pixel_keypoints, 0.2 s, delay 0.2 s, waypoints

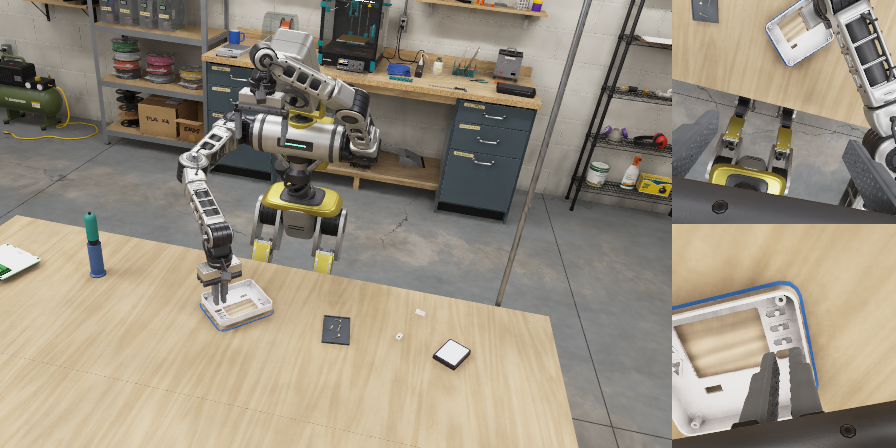R -323 210 1542, -9 87 49, -81 22 -55, 11. L -199 -231 1471, -10 87 49, -98 -16 9, 110. Base. Camera 1036, 9 -87 -49

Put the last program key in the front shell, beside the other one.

R375523504382575504372579505 L444337505421398499463404510 B500500500
